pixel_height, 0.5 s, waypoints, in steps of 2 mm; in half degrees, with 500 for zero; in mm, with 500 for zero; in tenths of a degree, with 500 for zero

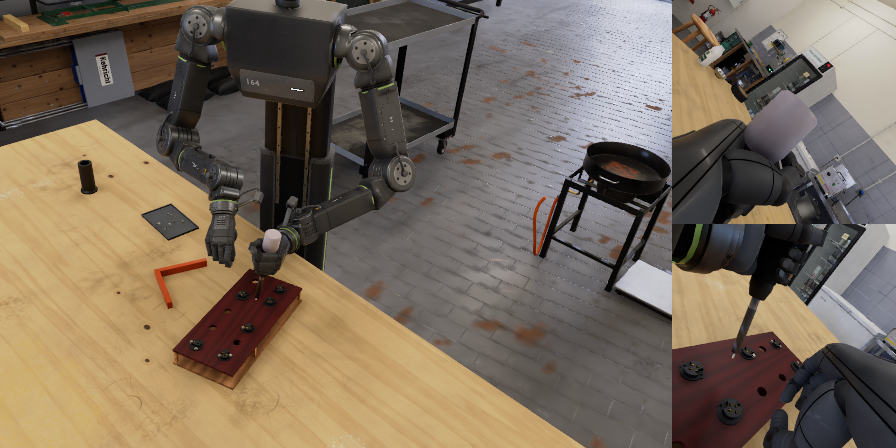R -173 912 1120, 12 97 -19, -6 -18 -98, 3, tips 15 29 90, 15 51 92, 6 37 62, -8 34 55, -18 33 50. L -127 794 1010, -89 -17 -43, -42 -6 90, 0, tips 29 -53 86, 17 -30 59, 5 -29 59, -7 -25 55, -18 -25 53. Base. Camera 1787, 4 57 82, 100 -8 0

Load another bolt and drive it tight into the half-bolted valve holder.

R215288428493494512499t500500500i500500500m500500499r500500500l500500499 L226270489486515481500t499498499i501491488m500492490r499491488l500491485 B500500500
